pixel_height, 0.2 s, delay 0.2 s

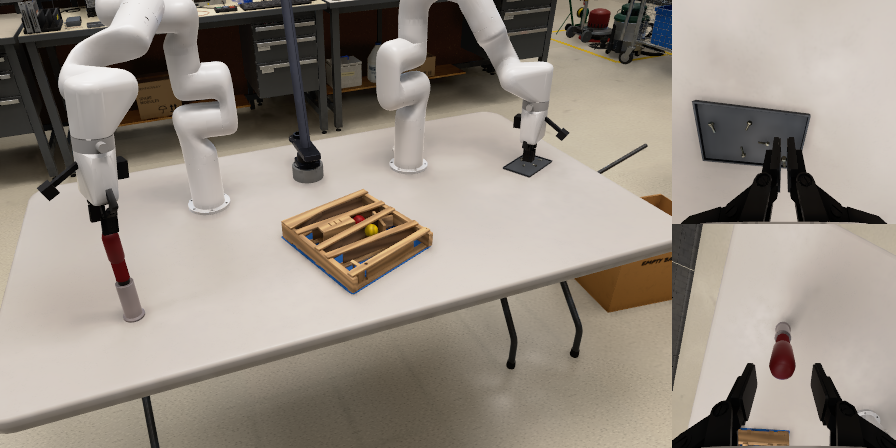R -493 571 956, -11 99 -9, -65 0 76, 58. L 581 768 1597, 2 100 -3, -61 -1 -79, 6. Camera 833, -2 53 85, 100 4 0

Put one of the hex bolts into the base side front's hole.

R102217262 L528151069500500500494
